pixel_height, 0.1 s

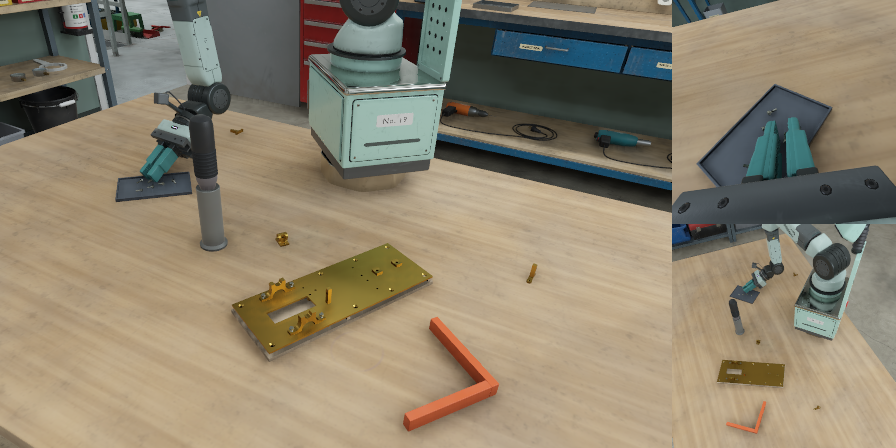R -374 483 950, -44 52 -73, -86 0 51, 12. Camera 506, 2 53 85, 100 -4 0

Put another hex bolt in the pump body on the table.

R150172023500500500488
